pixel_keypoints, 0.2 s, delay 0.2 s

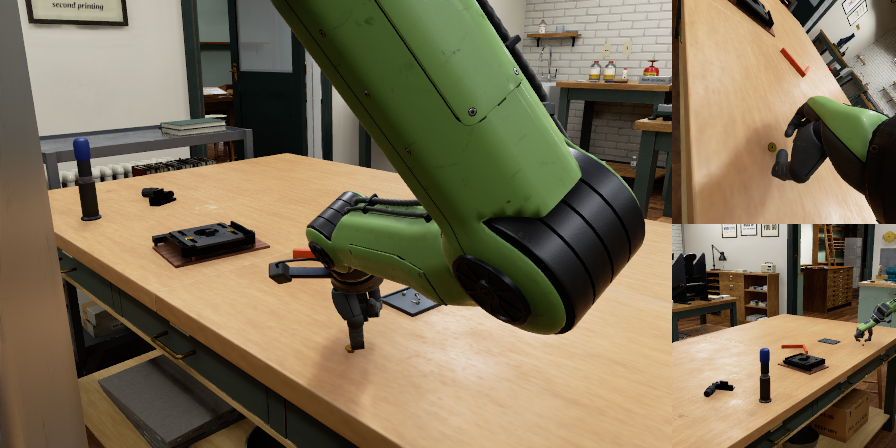R 31 154 766, 17 92 34, 1 -35 94, 13, tips 18 28 106, 18 67 108, 7 44 74, -10 40 66. Base. Camera 389, -1 -96 -29

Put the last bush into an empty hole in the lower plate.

R519551506520684496526664501t500500500i500500500m500500500r500500500 B500500500
